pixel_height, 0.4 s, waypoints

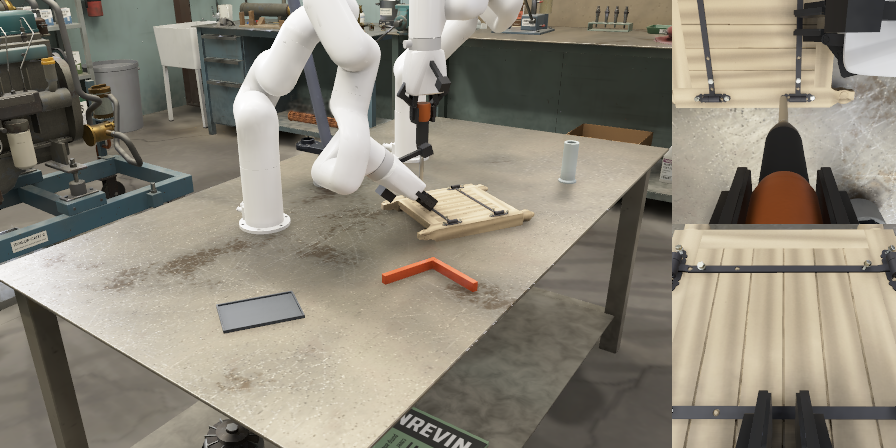R 196 538 1388, 71 66 27, 35 0 -94, 14. L 201 350 1494, -1 100 -1, -94 -1 -35, 37. Camera 596, -1 39 92, 100 3 0

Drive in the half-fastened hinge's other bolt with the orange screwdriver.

R424200053500500501501 L421114238502500500463
